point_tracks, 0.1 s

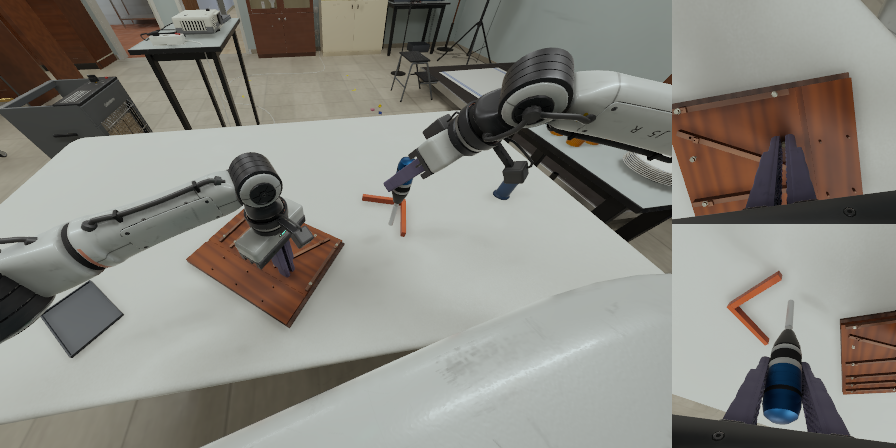R 135 -95 489, -34 21 92, -78 48 -40, 37. L -114 103 517, 0 64 77, -52 66 -55, 6. Base. Head -20 50. Camera 496, 0 -64 -77
0: (439.1, 151.6, 0.379)
1: (405.4, 174.2, 0.500)
2: (387.9, 184.8, 0.477)
10: (275.0, 236.9, 0.425)
11: (282.1, 272.1, 0.510)
12: (289.3, 263.4, 0.524)
base: (0.000, 0.000, 0.000)
head: (-0.348, 0.874)

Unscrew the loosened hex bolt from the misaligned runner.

0: (439.3, 151.2, 0.378)
1: (404.1, 174.8, 0.498)
2: (389.6, 183.6, 0.478)
10: (275.0, 237.0, 0.425)
11: (284.8, 271.7, 0.511)
12: (286.7, 263.9, 0.523)
